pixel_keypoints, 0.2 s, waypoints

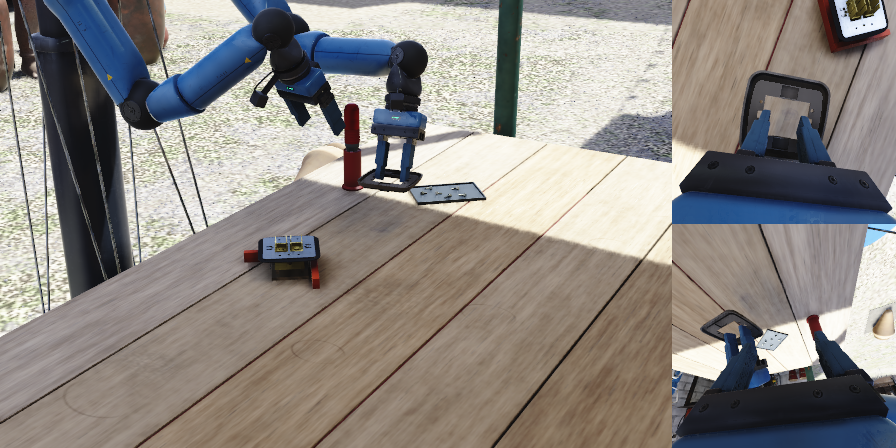R -30 -195 1794, 36 65 67, -73 -25 63, 82. L 108 -94 1810, -14 99 2, -93 -13 35, 39. Base. Camera 740, -2 -92 -39

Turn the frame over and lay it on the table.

R459275500495350507472341493 L563332500539421501572427499 B500500500
